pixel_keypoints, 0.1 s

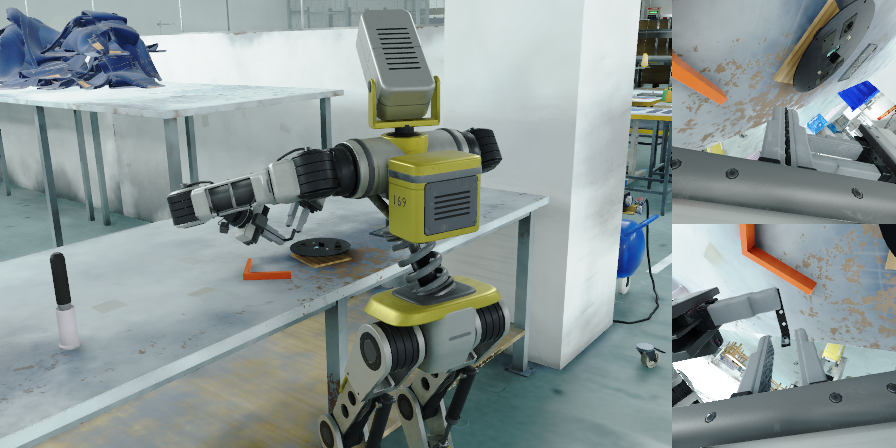R -114 4 1880, -28 86 -42, 73 47 50, 24. L -156 43 1885, 72 48 50, 28 -86 42, 2. Base. Camera 649, -3 -96 -27

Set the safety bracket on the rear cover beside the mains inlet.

R470448499 L409491500444519499442525501
